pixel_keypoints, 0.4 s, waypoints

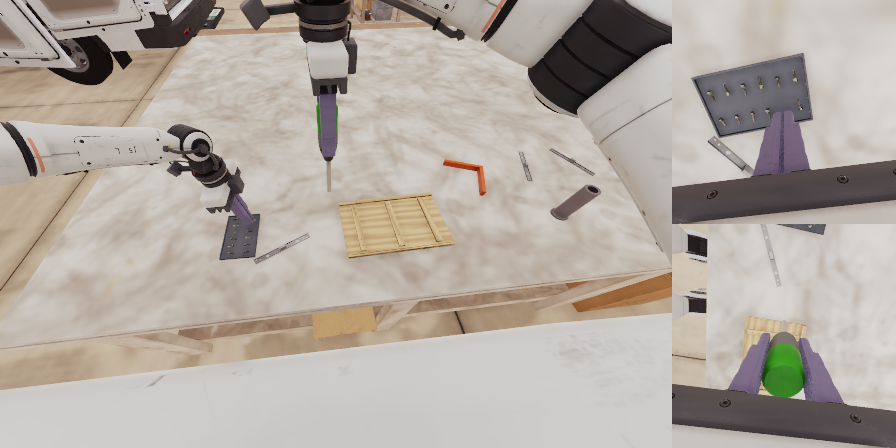R -17 -160 437, 0 57 82, -14 -81 56, 38. L -254 -14 648, 11 55 83, -4 -83 55, 2. Base. Camera 563, 0 -57 -82

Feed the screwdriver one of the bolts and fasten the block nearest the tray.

R488273497492388504489365491 L398458477436484462436489470 B500500500
